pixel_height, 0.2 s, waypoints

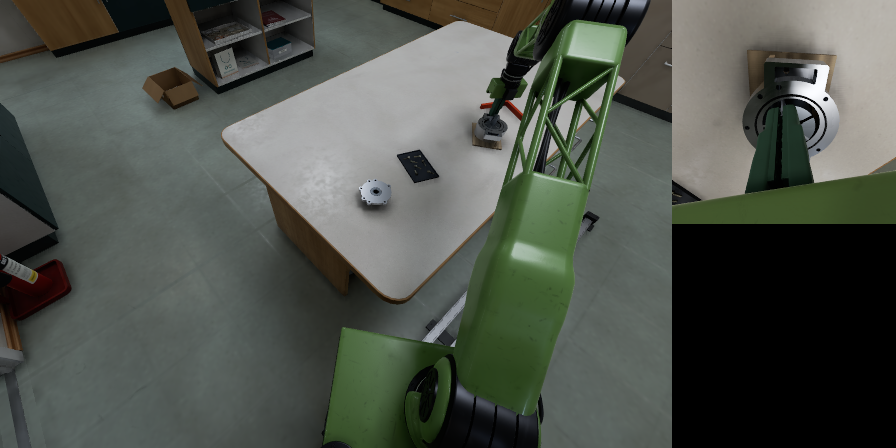R 601 653 967, 0 100 0, 100 0 5, 2. Base. Head 10 55. Camera 724, 0 82 57, 100 0 0

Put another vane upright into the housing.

R490116068500500500498
